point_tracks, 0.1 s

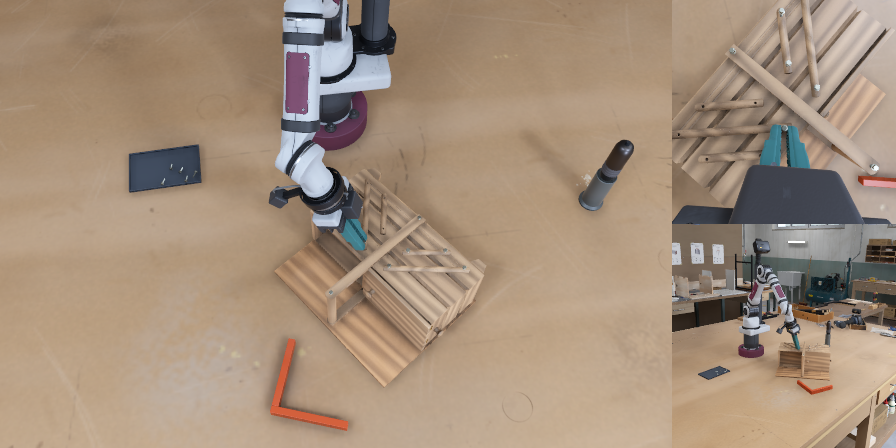R 40 27 1074, 37 49 79, -22 87 -44, 6. Camera 1090, -1 -49 -87
0: (331.8, 202.6, 0.979)
1: (359.7, 232.2, 1.080)
2: (356.6, 245.7, 1.068)

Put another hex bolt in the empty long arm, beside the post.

0: (331.8, 202.7, 0.982)
1: (359.5, 232.8, 1.081)
2: (356.7, 245.1, 1.071)
